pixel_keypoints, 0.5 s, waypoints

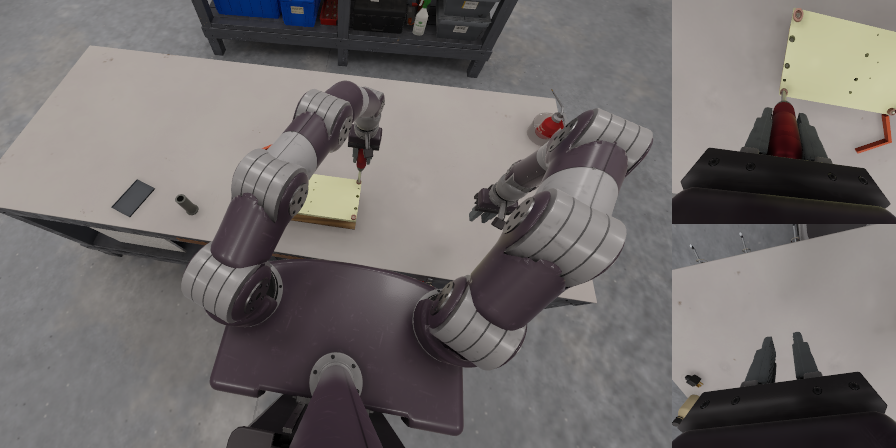R 442 -22 852, -1 41 91, -99 -15 6, 27. L 86 -217 908, 0 42 91, -99 -15 7, 34. Base. Camera 988, 0 -40 -92

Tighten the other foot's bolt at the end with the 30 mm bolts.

R662459500 L528363506518401505531403506
